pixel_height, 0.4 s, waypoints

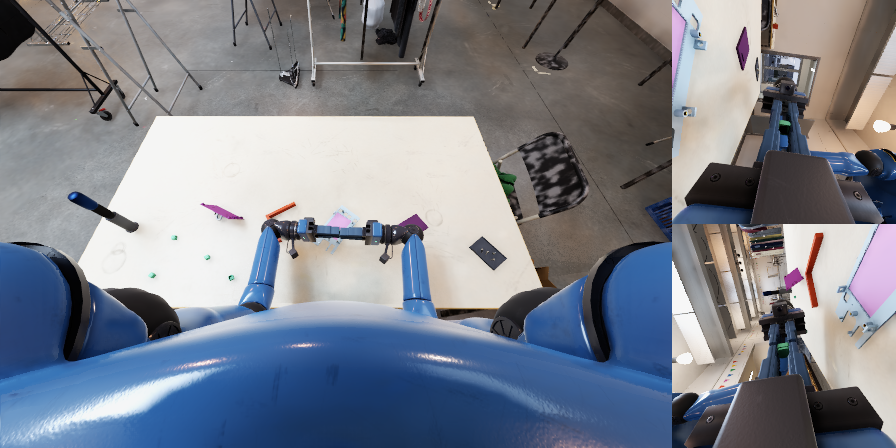R 26 690 312, -100 7 6, 7 100 6, 16. L 0 691 316, 100 -6 -7, -7 -100 -6, 16. Base. Head 0 63. Camera 822, 0 89 45, 100 0 0

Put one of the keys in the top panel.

R343232133500500500511 L335231130500500500484 B500500500 E501500
